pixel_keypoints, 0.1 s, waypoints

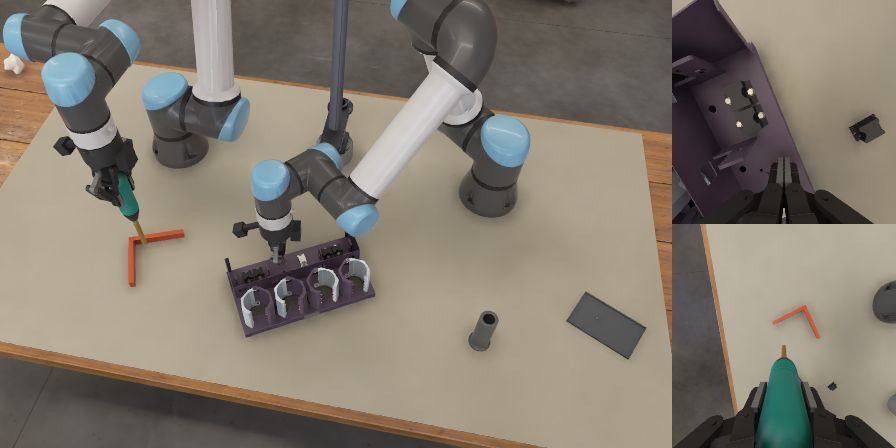R -413 -67 1177, 2 59 81, 27 -78 56, 36. L -131 73 1432, 0 59 81, 4 -81 59, 0. Camera 2011, 0 -59 -81

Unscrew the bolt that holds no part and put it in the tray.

R266383499280460501292433497 L440502503443541502444551503
